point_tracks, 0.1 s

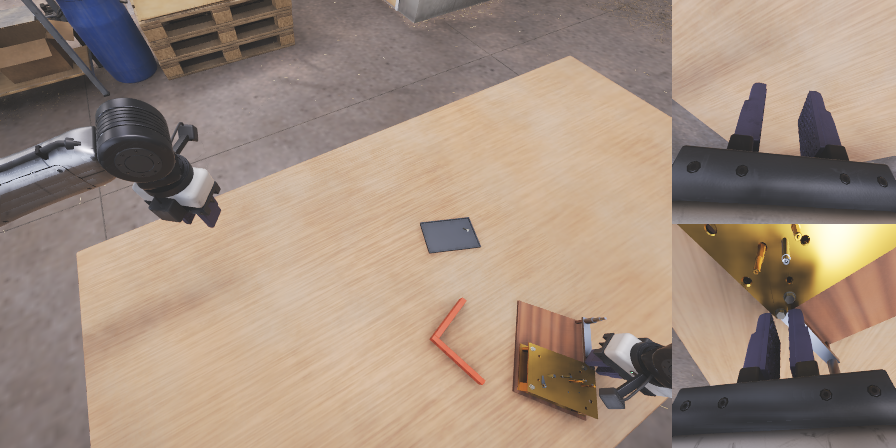R 554 289 550, 3 44 90, -67 -65 34, 12. L -240 -18 468, -1 47 89, 99 14 -7, 32. Base. Head 2 62. Camera 679, 0 -47 -88
0: (662.0, 363.3, 0.442)
1: (607.6, 367.6, 0.544)
2: (592.0, 354.8, 0.556)
10: (161.1, 169.2, 0.362)
11: (214.1, 214.7, 0.466)
12: (186.2, 210.7, 0.470)
base: (0.000, 0.000, 0.000)
head: (0.035, 1.083)

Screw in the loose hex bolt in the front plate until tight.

0: (660.8, 362.4, 0.443)
1: (605.9, 364.9, 0.547)
2: (591.0, 355.3, 0.555)
10: (161.0, 169.0, 0.361)
11: (214.1, 214.6, 0.466)
12: (186.2, 210.6, 0.469)
head: (0.032, 1.082)
